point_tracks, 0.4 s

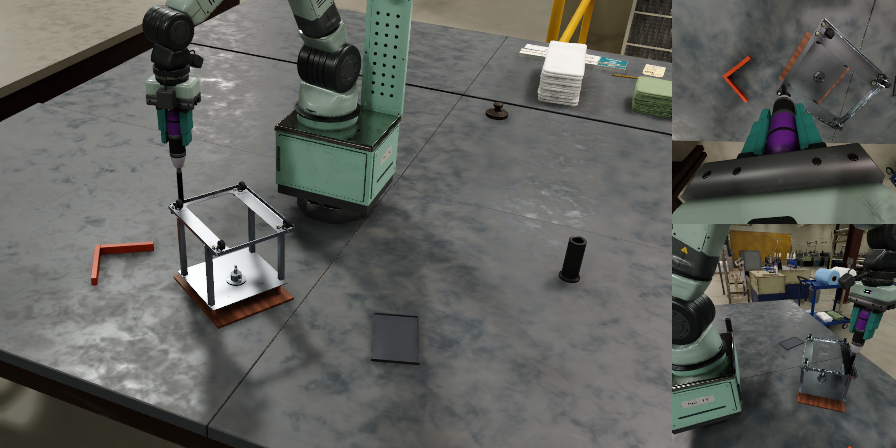R -321 -176 1556, -4 85 53, 98 13 -14, 33. Camera 1026, 4 -85 -53
0: (171.4, 79.3, 1.493)
1: (163.2, 134.2, 1.560)
2: (188.2, 137.3, 1.552)

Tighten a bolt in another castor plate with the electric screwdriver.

0: (171.5, 81.8, 1.495)
1: (171.1, 137.4, 1.560)
2: (180.5, 138.6, 1.557)
